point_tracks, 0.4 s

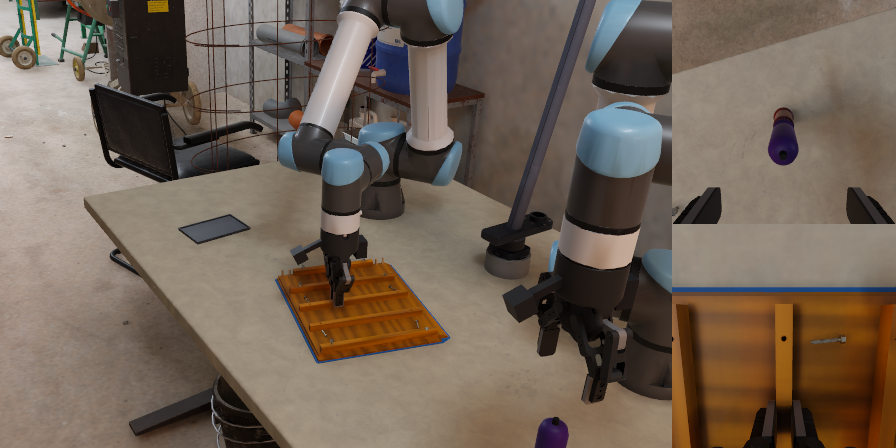R 2 140 1461, -4 90 43, -31 -42 85, 10. L 267 165 832, -4 90 43, -30 -42 86, 84. Camera 1547, 4 -90 -43
0: (338.5, 239.1, 1.410)
1: (338.5, 296.2, 1.448)
2: (333.9, 288.9, 1.473)
10: (588.2, 275.9, 0.781)
11: (543.1, 341.7, 0.877)
12: (595.8, 395.6, 0.788)

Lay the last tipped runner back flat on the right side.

0: (338.4, 239.6, 1.410)
1: (339.8, 298.6, 1.442)
2: (332.7, 287.3, 1.481)
